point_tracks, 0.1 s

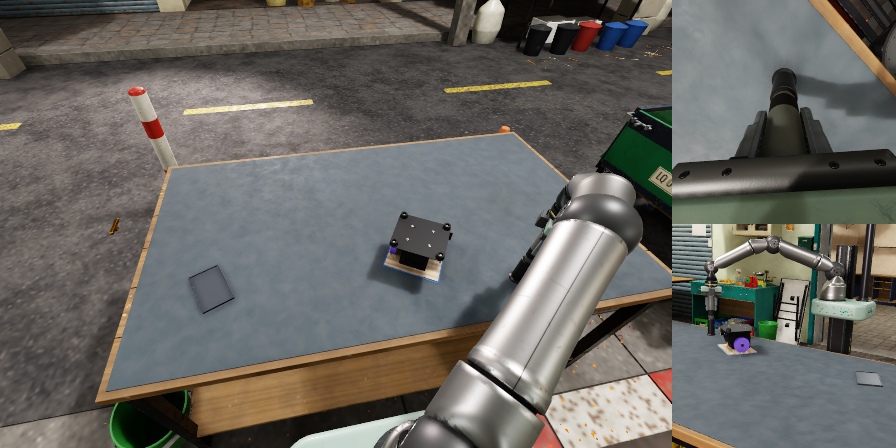R 576 67 900, -3 68 74, -57 60 -57, 35. Base. Camera 841, 0 -70 -71
0: (561.2, 217.4, 0.812)
1: (539.7, 240.4, 0.916)
2: (535.8, 252.8, 0.884)
base: (0.000, 0.000, 0.000)

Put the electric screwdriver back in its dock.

0: (560.9, 217.6, 0.812)
1: (540.6, 238.0, 0.924)
2: (534.8, 256.3, 0.877)
